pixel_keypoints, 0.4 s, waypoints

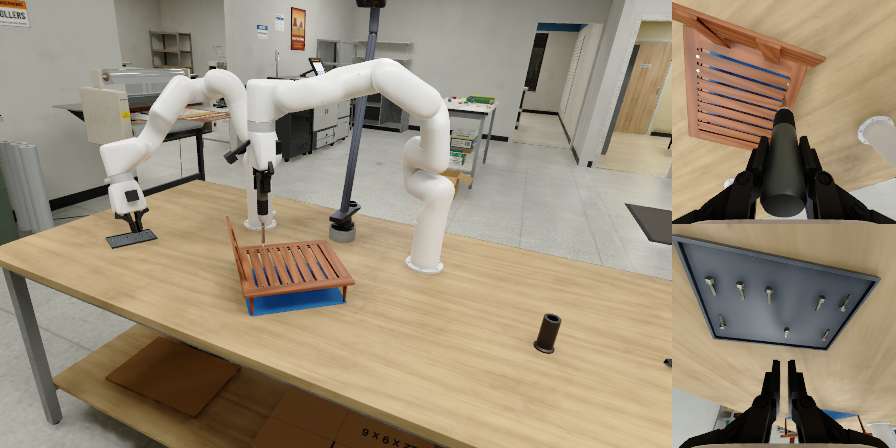R -687 5 1407, 23 96 15, 65 -26 71, 8. L -214 -119 1185, -6 92 38, -58 -34 74, 32. Camera 646, 5 -92 -38

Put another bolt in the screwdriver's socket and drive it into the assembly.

R291456512295508507307504510 L425374500424435490428438510
